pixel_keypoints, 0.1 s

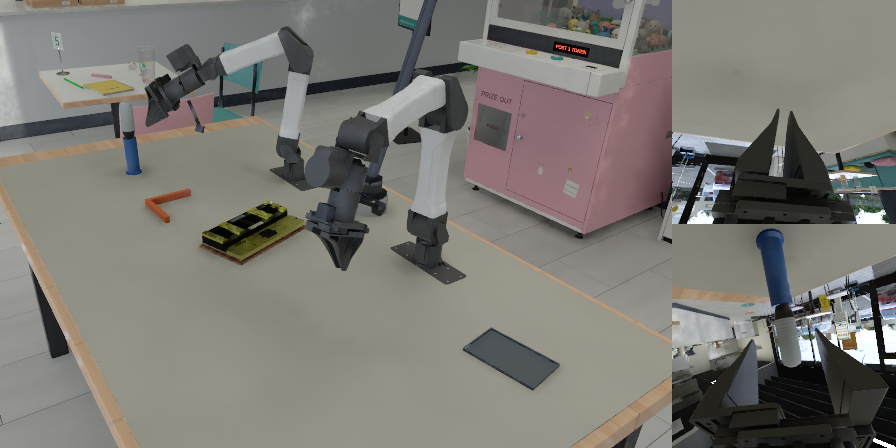R -542 -309 1786, -88 42 21, -1 44 -90, 75. L 12 77 1163, -25 95 16, 69 29 -66, 13. Camera 723, 3 -89 -45

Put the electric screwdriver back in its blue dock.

done
